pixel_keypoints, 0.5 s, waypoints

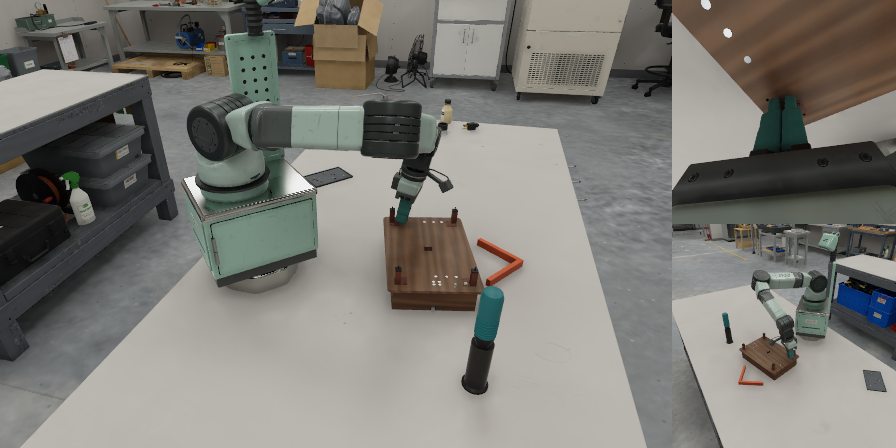R 175 -19 1205, -14 82 56, -38 48 -79, 6. Camera 697, -2 -85 -52

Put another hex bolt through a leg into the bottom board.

R575431503566487499564492504
